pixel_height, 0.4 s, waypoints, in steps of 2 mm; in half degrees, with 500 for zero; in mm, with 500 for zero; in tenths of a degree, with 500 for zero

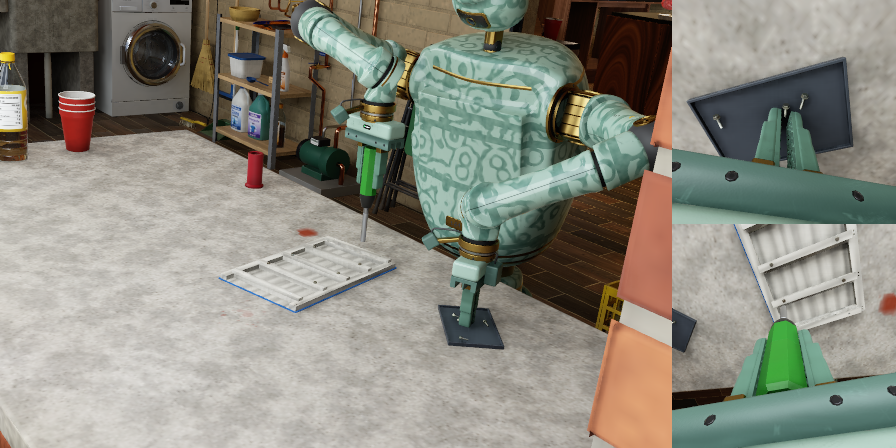R 106 460 1551, 0 100 1, -71 -1 71, 31. L 291 640 1348, 0 100 -1, 47 0 88, 8. Base. Camera 1415, 3 34 94, 100 -9 0

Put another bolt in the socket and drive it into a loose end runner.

R369178478500501499490 L466317387500501500492 B500499500
